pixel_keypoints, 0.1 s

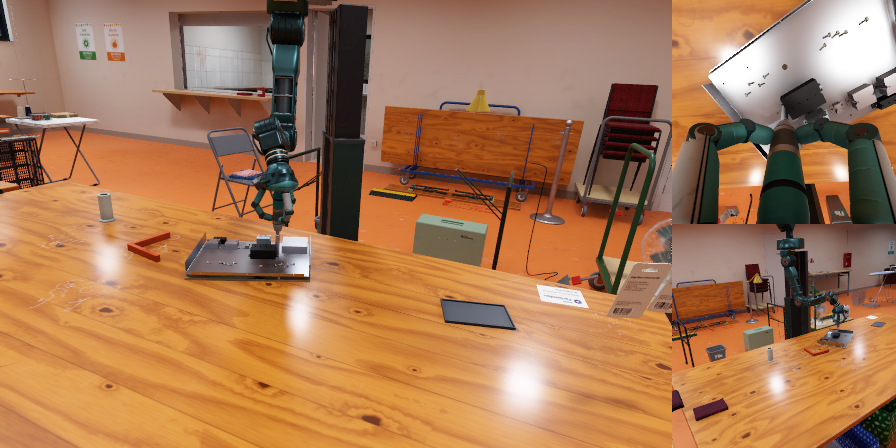R -155 -7 1124, -6 94 32, -53 -30 79, 24, tips 0 -21 136, 19 11 136, -16 9 136. Base. Camera 494, 5 -94 -34

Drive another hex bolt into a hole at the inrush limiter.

R444432501444500507441494496t500515489i484482484m511486490 B500500500
